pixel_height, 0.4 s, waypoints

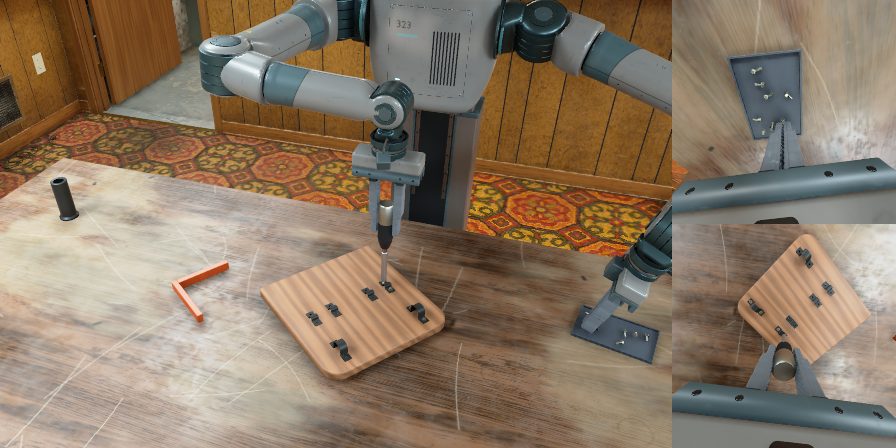R 90 685 979, 0 100 1, -94 0 33, 32. L 490 839 859, -27 95 16, -49 1 -87, 3. Base. Camera 857, -1 57 82, 100 1 0

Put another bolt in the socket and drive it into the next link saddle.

R384226171500500500490 L589322018500500500498 B500500500
